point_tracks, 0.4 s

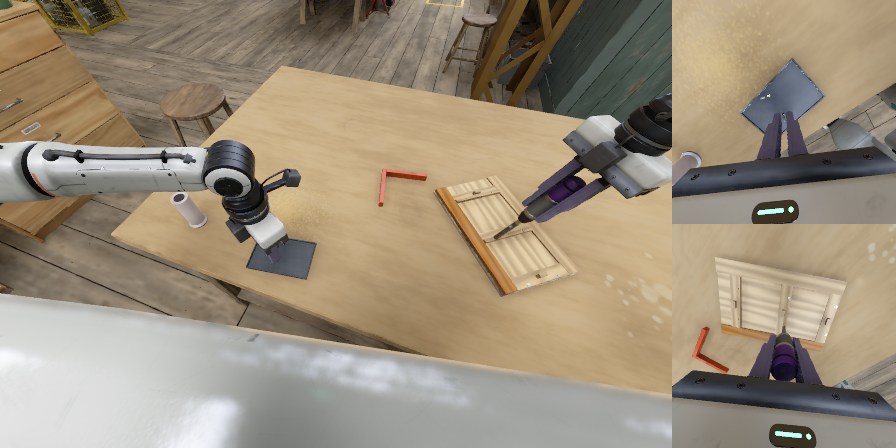R 407 -31 485, -15 53 84, 29 83 -47, 29. L -144 67 547, 0 55 84, 68 61 -40, 10. Base. Camera 535, 0 -55 -84
0: (601.2, 164.1, 0.385)
1: (529.0, 198.0, 0.497)
2: (545.8, 217.7, 0.474)
10: (257.3, 223.8, 0.446)
11: (275.5, 257.2, 0.540)
12: (267.9, 248.3, 0.553)
base: (0.000, 0.000, 0.000)

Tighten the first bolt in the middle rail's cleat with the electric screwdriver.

0: (628.7, 175.0, 0.394)
1: (546.0, 207.4, 0.494)
2: (551.9, 215.9, 0.487)
10: (257.3, 223.7, 0.447)
11: (275.5, 257.1, 0.541)
12: (267.9, 248.2, 0.553)
base: (0.000, 0.000, 0.001)
